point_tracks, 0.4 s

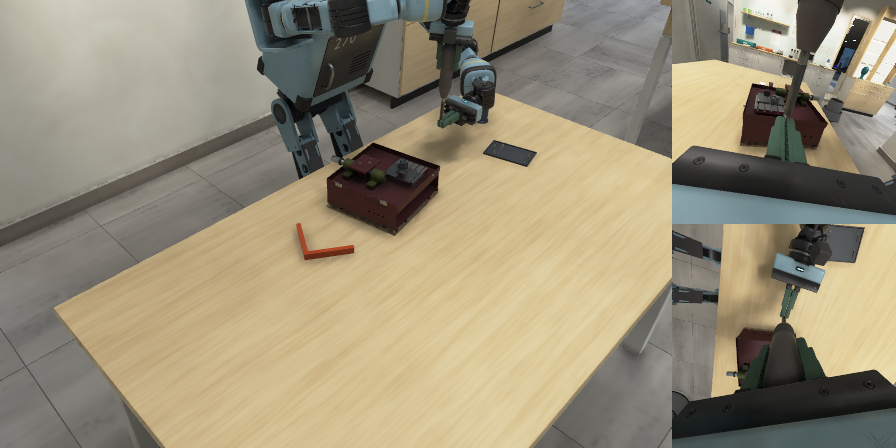R 310 -442 1621, 0 78 62, 96 16 -22, 36. L 319 -302 1743, -71 51 -48, -70 -45 56, 2. Base. Camera 1768, 0 -78 -62
0: (451.7, 20.9, 1.547)
1: (436.5, 63.0, 1.627)
2: (456.7, 65.1, 1.615)
10: (466.0, 105.7, 1.801)
11: (438.9, 120.8, 1.749)
12: (444.6, 123.4, 1.737)
base: (0.000, 0.000, 0.000)

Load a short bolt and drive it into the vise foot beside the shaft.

0: (451.2, 23.4, 1.552)
1: (442.6, 65.9, 1.629)
2: (449.8, 66.7, 1.624)
10: (466.1, 105.1, 1.799)
11: (439.1, 120.1, 1.746)
12: (444.5, 122.4, 1.735)
